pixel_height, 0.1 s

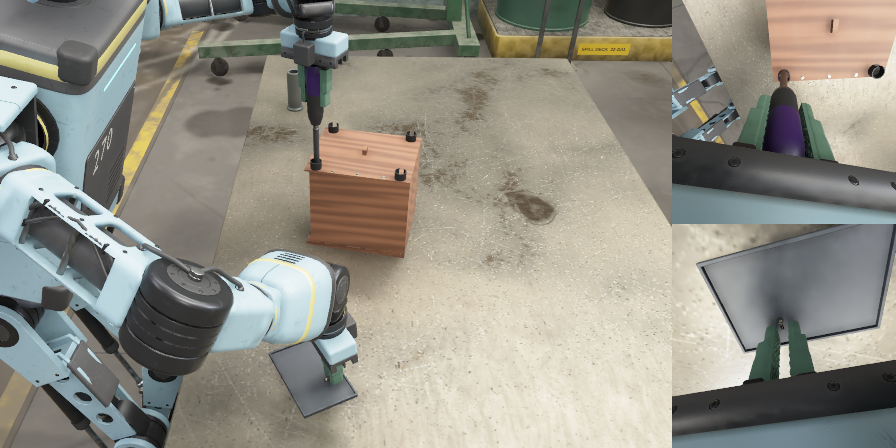R -4 865 736, 9 99 5, -46 -1 89, 11. L -37 549 1112, 0 100 0, 87 -1 -49, 30. Base. Camera 881, 0 60 80, 100 0 0

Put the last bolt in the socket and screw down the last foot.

R332372016 L315098327500500500470 B500500500
